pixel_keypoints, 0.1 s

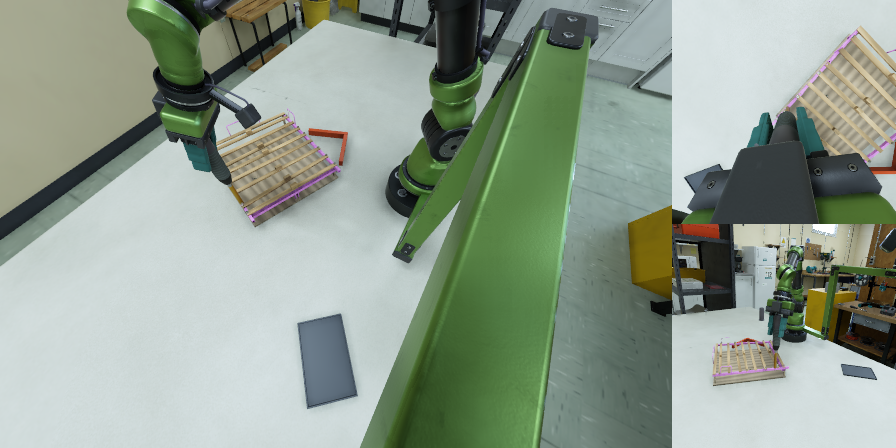R -250 -130 429, -30 44 84, 2 -88 47, 34. Camera 528, 0 -47 -88

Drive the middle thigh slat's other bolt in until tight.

R352306481366400504369389467
